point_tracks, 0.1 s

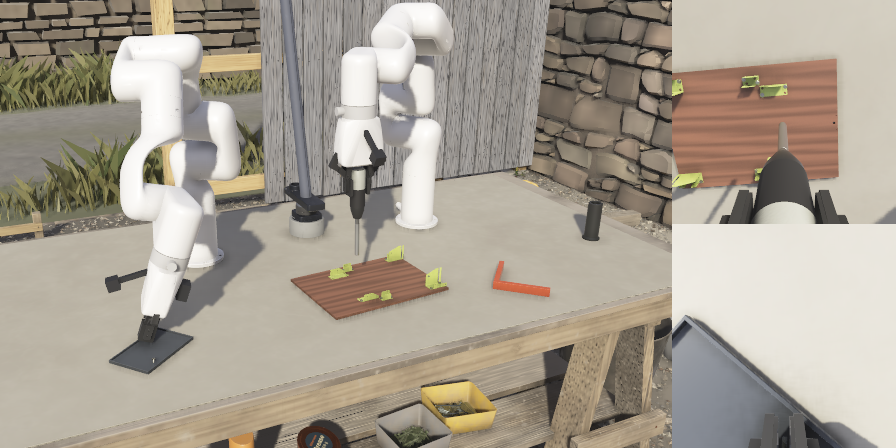R -384 214 1472, -34 91 25, -26 -35 90, 6. L 47 -89 1583, -1 94 35, -91 14 -39, 34. Camera 765, 1 -93 -36
0: (163.4, 275.5, 1.442)
1: (147.4, 330.7, 1.460)
2: (147.0, 324.6, 1.484)
10: (357.3, 129.0, 1.540)
11: (345.2, 184.0, 1.572)
12: (367.3, 181.0, 1.593)

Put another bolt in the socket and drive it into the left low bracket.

0: (164.9, 276.4, 1.438)
1: (148.8, 331.8, 1.456)
2: (148.5, 325.5, 1.480)
10: (357.3, 128.5, 1.540)
11: (348.2, 183.2, 1.575)
12: (364.5, 181.0, 1.590)
